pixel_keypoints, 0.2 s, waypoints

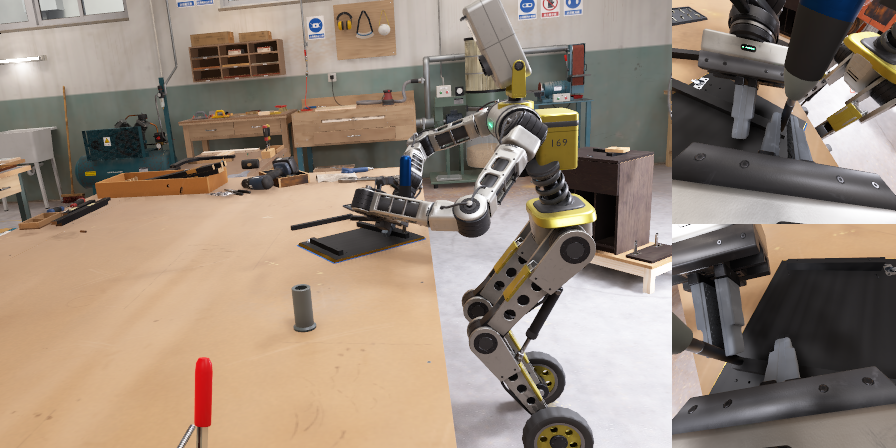R 152 24 1783, -41 77 -49, -83 -8 55, 0. L 194 -4 1740, 57 27 77, 78 11 -61, 11. Base. Camera 521, -8 -96 -26

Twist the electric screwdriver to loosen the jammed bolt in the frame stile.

R563473502553520505547519505 L552480493568496504561497498 B500500500
